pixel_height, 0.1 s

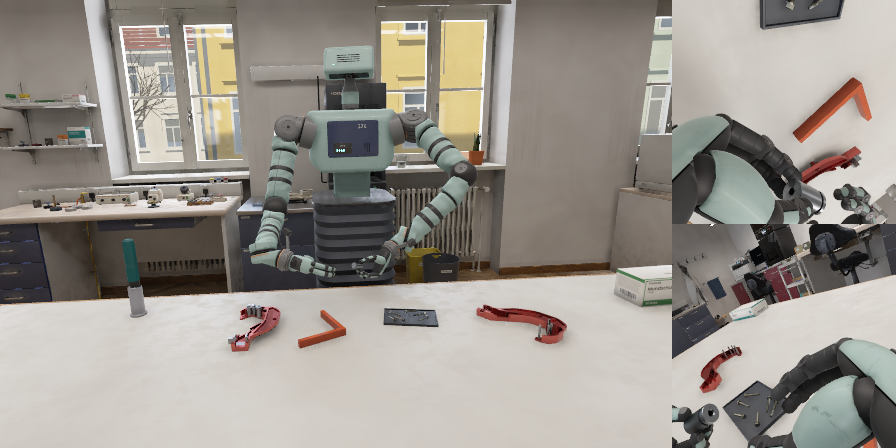R -31 382 1100, 86 34 37, 39 0 -92, 30, tips 12 18 104, 17 61 105, 3 61 105. L 66 389 1141, -79 -27 -54, 23 -96 15, 11, tips 13 -28 104, 18 -53 105, 4 -51 105. Base. Camera 515, -1 22 98, 100 3 0

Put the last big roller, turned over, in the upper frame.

R331268131t501499500i500500500m500500500 L357265127497515505489t500492498i499506498m501504498 B500500500
